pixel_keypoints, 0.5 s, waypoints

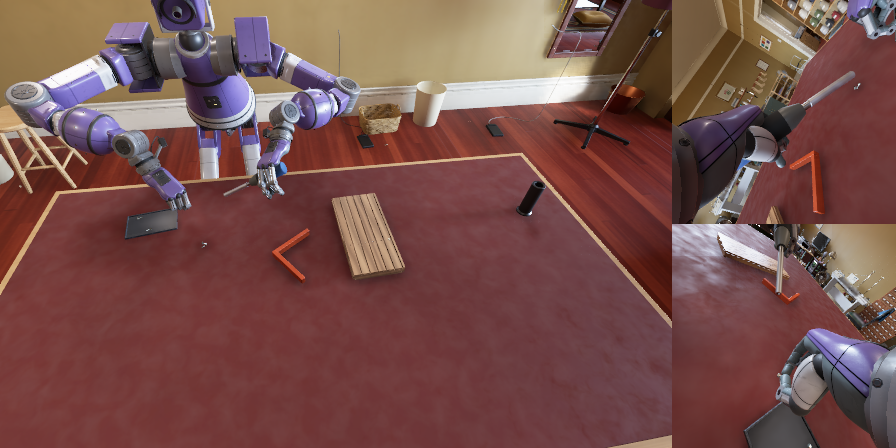R -471 -49 1047, -2 68 73, 80 45 -40, 0, tips 18 41 105, 19 54 107, 6 45 63, -10 43 56. L -167 -92 970, 22 93 30, 47 -37 80, 0, tips 19 -67 115, 22 -74 125, 5 -43 121, -13 -61 121. Base. Camera 789, 2 -68 -73

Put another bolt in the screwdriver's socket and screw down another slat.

R339427494353470496355476492t500504498i501495497m500500500r500500501 L428386499442448499438450499t502473478i500510499m500507497 B500500500
